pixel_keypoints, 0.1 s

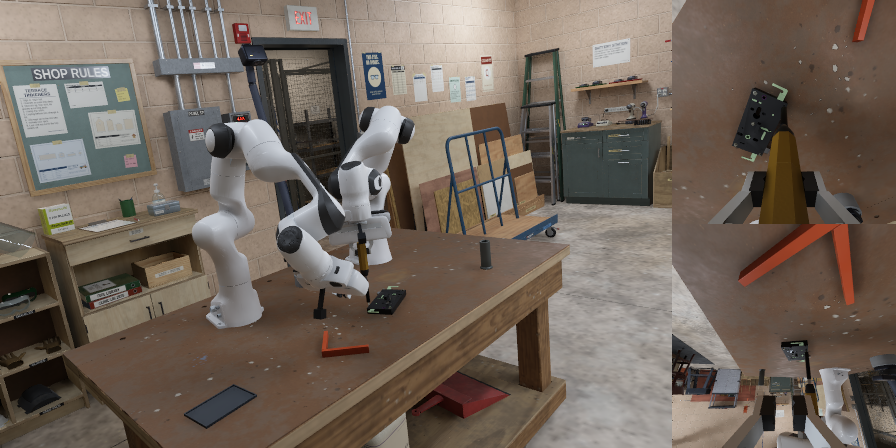R 19 193 1344, 46 56 69, -83 -1 56, 13. L 84 87 1565, 13 97 21, -99 14 0, 28. Camera 643, -13 -97 -21

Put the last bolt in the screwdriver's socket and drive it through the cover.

L520487500521541500528540500
